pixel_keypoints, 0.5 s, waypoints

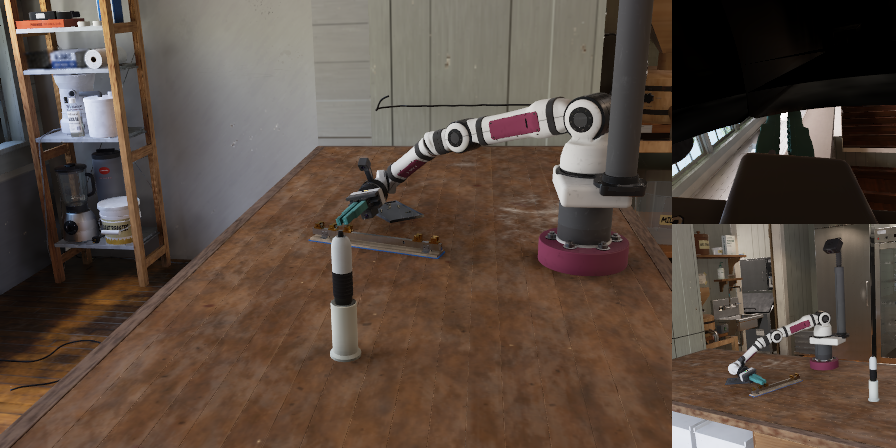R 18 -9 1538, -45 40 -80, 84 -13 -53, 6. Camera 516, -4 -95 -31

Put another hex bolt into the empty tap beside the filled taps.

R529464499503494498511493501
